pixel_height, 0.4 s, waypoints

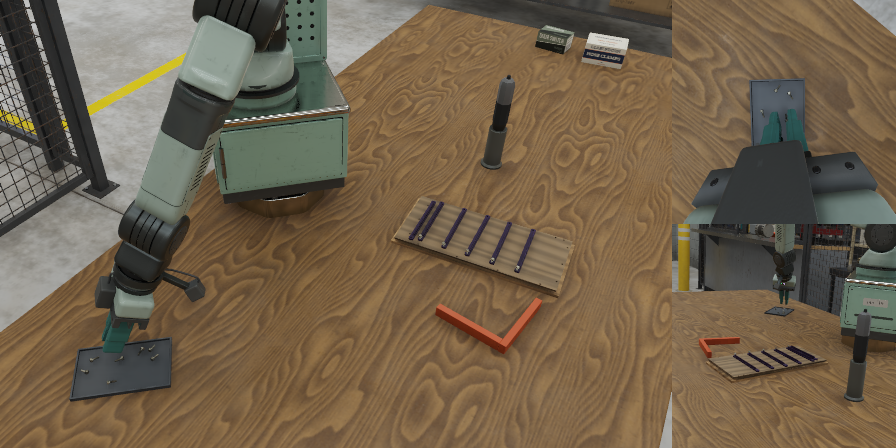R -335 755 614, -41 90 -14, -33 0 94, 12. Camera 809, 1 65 76, 100 -1 0

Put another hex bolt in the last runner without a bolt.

R118346036483498548500
